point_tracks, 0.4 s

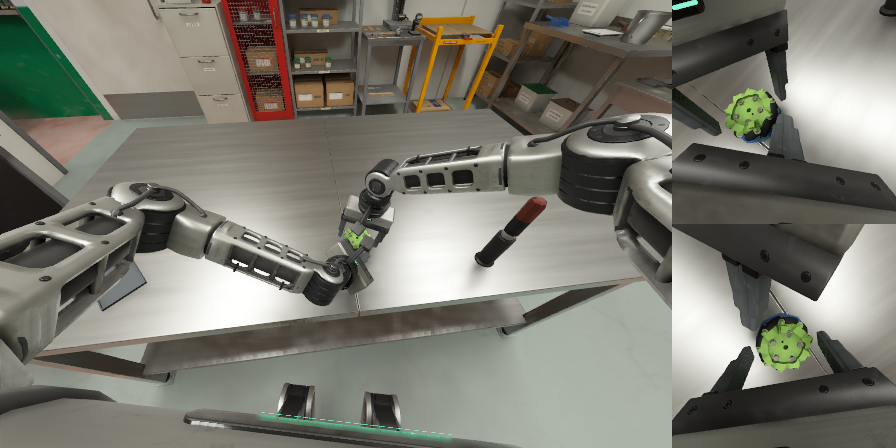R 61 35 606, -16 60 78, -95 -30 3, 88. L 75 83 584, 47 -11 88, 52 83 -18, 0. Base. Head 5 50. Camera 527, 0 -64 -77
0: (370.5, 206.8, 0.512)
1: (376.9, 241.8, 0.605)
2: (338.5, 229.8, 0.608)
10: (343.6, 268.0, 0.479)
11: (365.7, 258.2, 0.582)
12: (361.5, 251.6, 0.585)
base: (0.000, 0.000, 0.000)
head: (0.088, 0.874)

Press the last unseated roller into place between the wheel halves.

10: (343.5, 266.8, 0.483)
11: (365.5, 257.2, 0.586)
12: (361.4, 250.7, 0.590)
